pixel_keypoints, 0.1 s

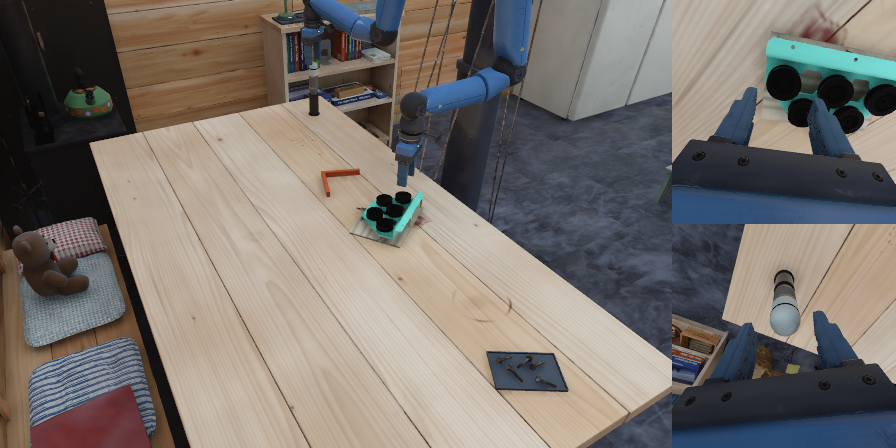R -90 -650 1982, -1 80 59, -44 53 -73, 62. L 207 -140 1494, -1 80 60, -43 53 -73, 58. Base. Camera 891, 1 -80 -60

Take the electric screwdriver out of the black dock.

R476213505 L572374500 B500500500
